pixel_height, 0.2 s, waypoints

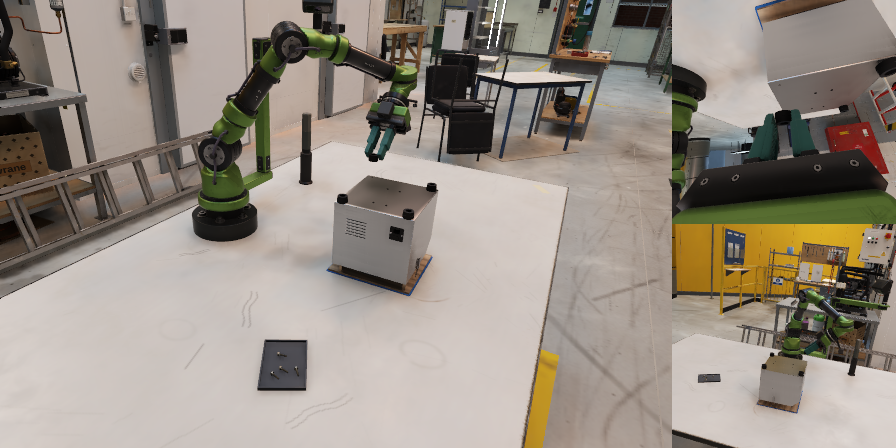R 109 320 1041, -33 71 -62, 88 0 -47, 22. Camera 563, 2 45 90, 100 -5 0

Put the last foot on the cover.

R374151242500500499495
